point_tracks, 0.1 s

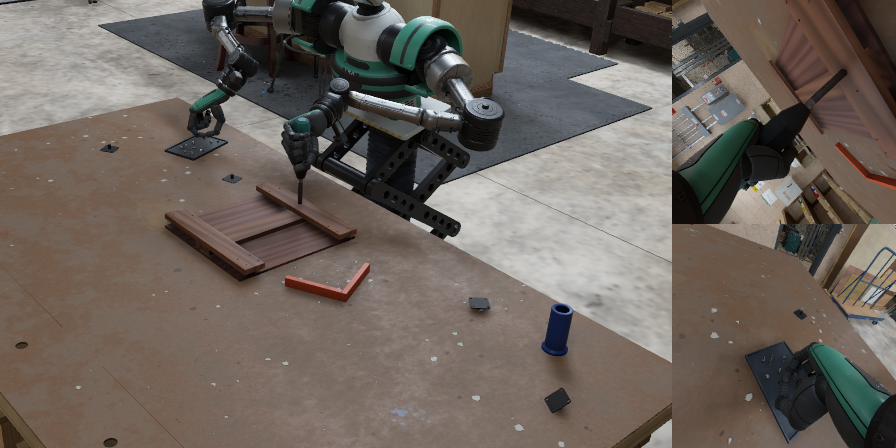R -342 -223 2369, 0 97 25, -100 3 -9, 0, tips 18 40 105, 20 53 107, 6 44 64, -10 42 57, -21 41 52. L -69 -129 1928, 12 66 -74, 97 -23 -5, 0, tips 37 -65 102, 19 -35 73, 5 -33 72, -9 -28 69, -21 -28 68. Base. Camera 1714, 5 -88 -47
0: (203.1, 92.6, 2.338)
1: (208.7, 138.3, 2.369)
2: (201.1, 138.5, 2.368)
3: (0.018, 0.040, 0.105)
4: (0.020, 0.053, 0.107)
5: (0.006, 0.044, 0.064)
6: (-0.010, 0.042, 0.057)
7: (-0.021, 0.041, 0.052)
10: (297.6, 130.0, 2.017)
11: (307.1, 161.7, 1.928)
12: (298.0, 163.9, 1.929)
13: (0.037, -0.065, 0.102)
14: (0.019, -0.035, 0.073)
15: (0.005, -0.033, 0.072)
16: (-0.009, -0.028, 0.069)
17: (-0.021, -0.028, 0.068)
base: (0.000, 0.000, 0.000)

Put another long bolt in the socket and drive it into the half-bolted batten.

0: (202.9, 92.3, 2.337)
1: (208.6, 138.0, 2.369)
2: (200.9, 138.1, 2.367)
3: (0.018, 0.042, 0.104)
4: (0.020, 0.050, 0.106)
10: (296.1, 130.6, 2.005)
11: (305.7, 165.9, 1.922)
12: (296.7, 168.1, 1.923)
13: (0.034, -0.074, 0.097)
14: (0.021, -0.043, 0.053)
15: (0.005, -0.042, 0.054)
16: (-0.011, -0.041, 0.048)
17: (-0.023, -0.039, 0.047)
